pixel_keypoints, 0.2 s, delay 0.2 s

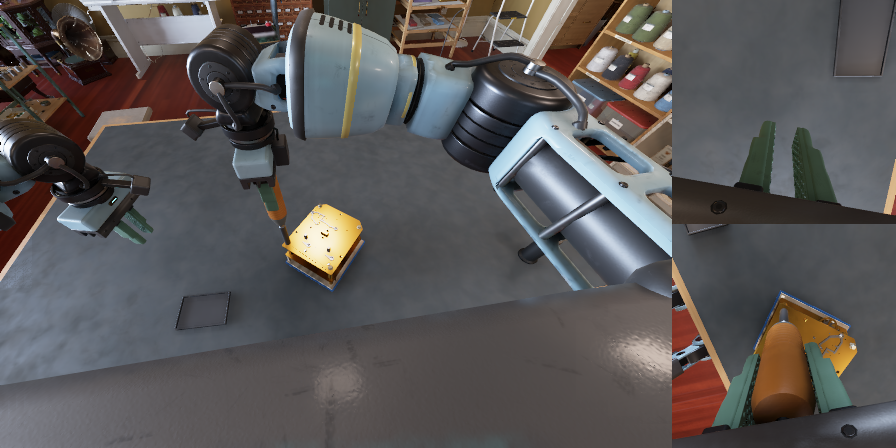R -117 -53 442, 1 59 81, -12 -80 59, 37. L -404 19 499, 0 57 82, -12 81 -57, 17. Camera 592, 0 -57 -82

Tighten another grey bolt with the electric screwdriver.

R419376504436474514437445499 L259454501
